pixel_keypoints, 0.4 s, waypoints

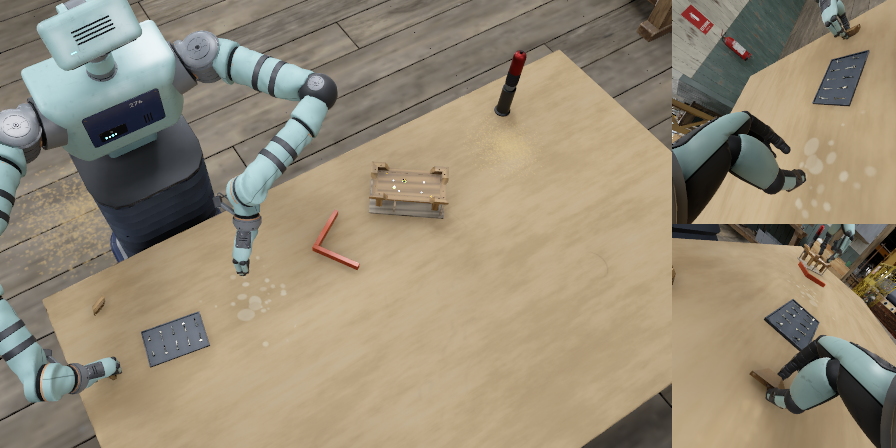R -531 350 1517, -7 38 92, 91 -36 22, 3, tips 12 27 104, 13 49 106, 6 37 55. L -218 99 1542, 2 53 85, 9 -85 52, 15, tips 13 -20 104, 12 -59 106, 6 -36 62. Base. Camera 1492, 0 -52 -86

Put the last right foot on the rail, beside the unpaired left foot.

R260702492270718493277714492t501510497i501491497m500500498 L406522497412548498409571496t500500500i500500500m499500500 B500500500
